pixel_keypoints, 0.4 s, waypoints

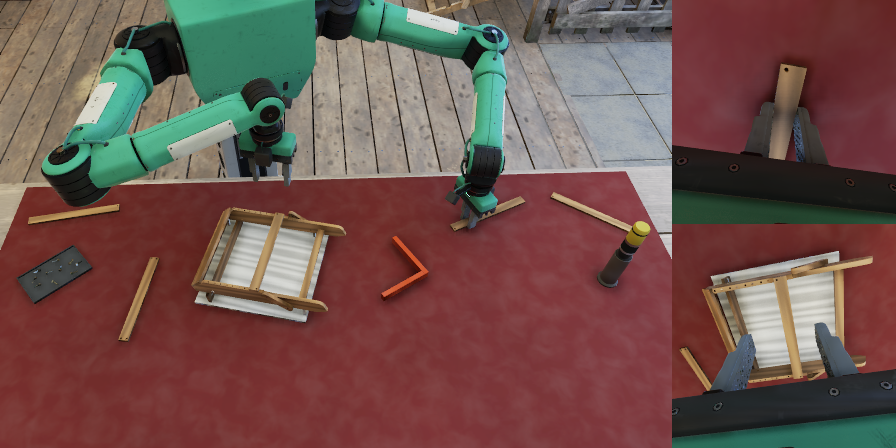R -142 -103 1245, -1 63 77, 98 16 -12, 60. L 345 -12 1467, 0 63 77, -44 -69 57, 21. Base. Camera 1136, 1 -64 -77

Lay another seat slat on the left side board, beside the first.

R389398518380453516414460518 L623416454613460456617474457
